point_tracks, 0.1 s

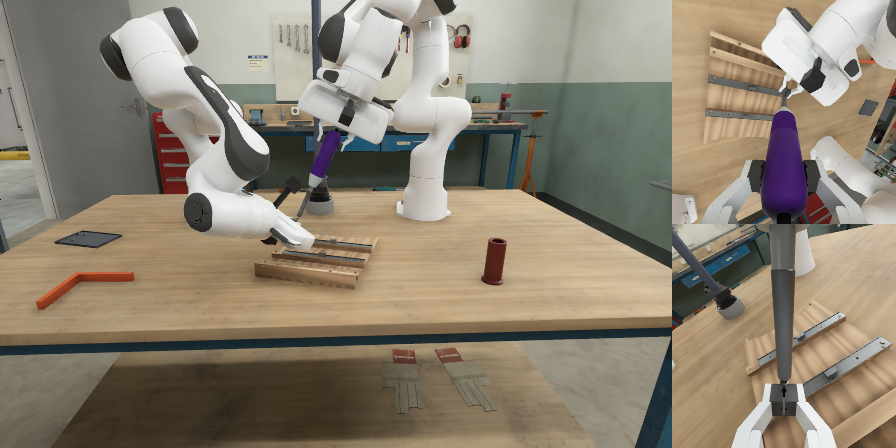R -103 -1 939, 51 7 86, 72 50 -47, 2. L -9 -187 888, -41 87 29, -91 -38 -17, 33. Camera 1186, 0 -94 -33
0: (257.8, 218.3, 0.837)
1: (288.9, 220.2, 0.945)
2: (295.0, 224.7, 0.934)
10: (353.3, 89.0, 0.853)
11: (320.0, 135.2, 0.883)
12: (341.5, 144.9, 0.892)

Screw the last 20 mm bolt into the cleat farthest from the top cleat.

0: (258.9, 215.4, 0.835)
1: (289.8, 217.4, 0.943)
2: (296.3, 222.3, 0.932)
10: (353.6, 88.5, 0.853)
11: (326.9, 137.8, 0.886)
12: (335.0, 141.5, 0.889)
